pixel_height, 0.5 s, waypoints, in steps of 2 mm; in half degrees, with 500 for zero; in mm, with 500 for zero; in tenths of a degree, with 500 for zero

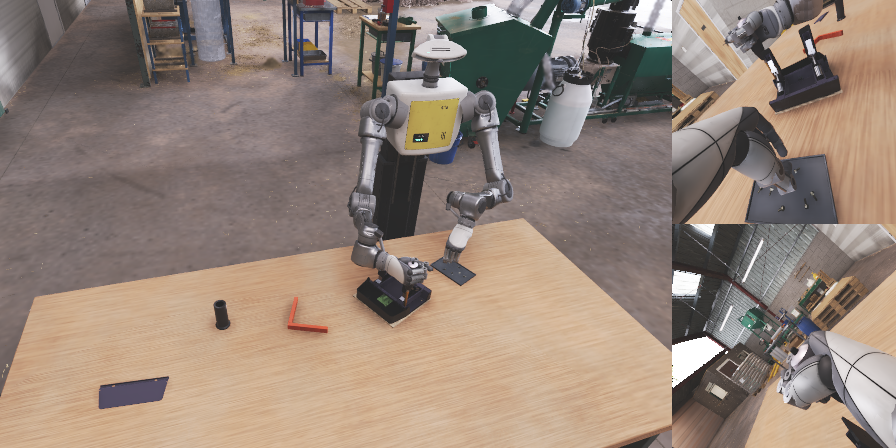R 342 923 1057, 99 0 10, 10 -3 -99, 0, tips 22 61 116, 21 38 77, 6 37 76, -9 33 70. L 465 1078 1286, -8 100 4, 45 0 89, 1, tips 18 -38 122, 19 -63 124, 7 -47 80, -11 -44 71. Base. Camera 1892, 2 58 81, 100 -4 0

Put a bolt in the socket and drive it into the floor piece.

R431268483501500499500t501508496i500509484m500509486r499511489 L446259407500500500499t500500500i500501499m500501500r500500500 B500500500
